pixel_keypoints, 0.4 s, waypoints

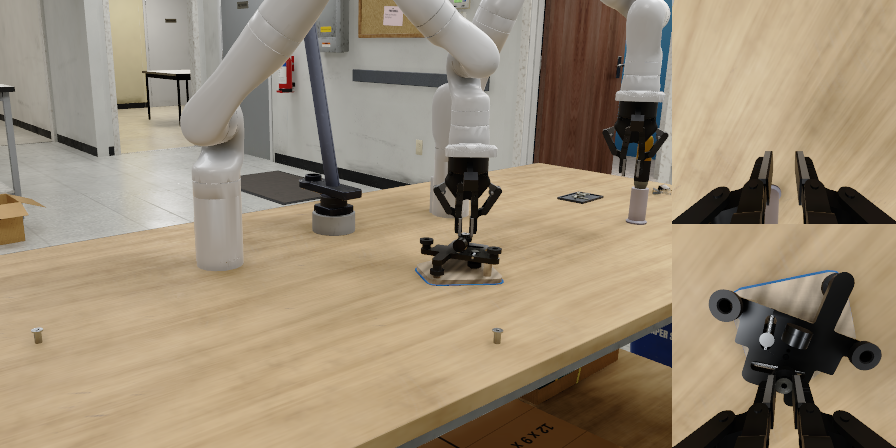R 249 -1 1307, 1 97 26, -99 -2 12, 15. L 636 -128 1466, 0 97 26, -92 -10 37, 20. Camera 1189, 0 -97 -26

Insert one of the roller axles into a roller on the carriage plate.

R630405500640498499616497500
